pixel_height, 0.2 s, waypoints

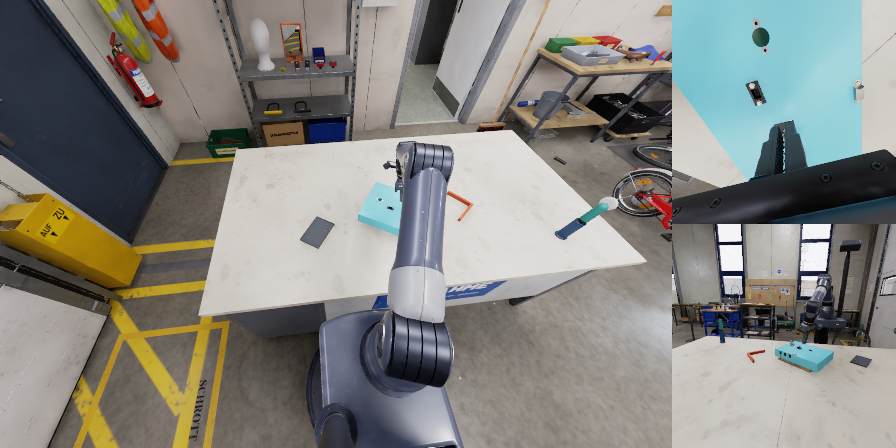R 289 719 660, 15 98 -11, 43 4 90, 5. Base. Head -6 54. Camera 843, 0 81 59, 100 0 0

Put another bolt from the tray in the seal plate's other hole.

R405199112498499497499
